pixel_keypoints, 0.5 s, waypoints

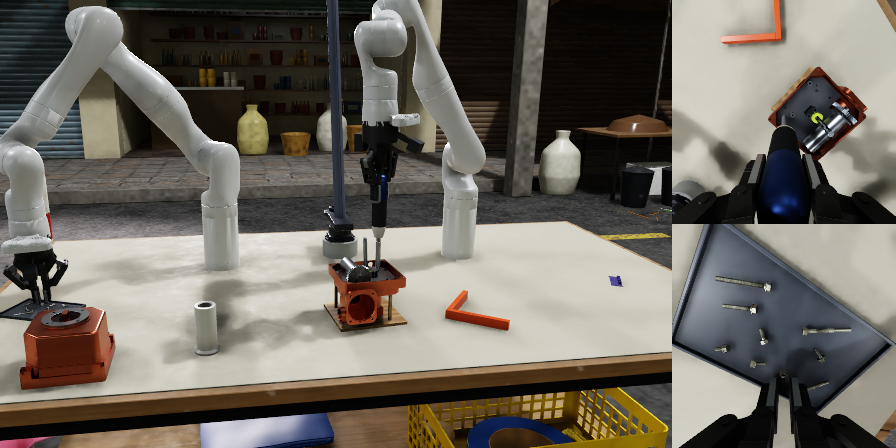R -654 153 1308, -6 90 43, -94 9 -32, 10. L 93 -73 1261, 1 97 25, -51 22 -83, 32. Camera 513, 0 -97 -25

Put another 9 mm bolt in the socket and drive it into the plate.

R198528500212599499202601501 L543365501540450511545448490
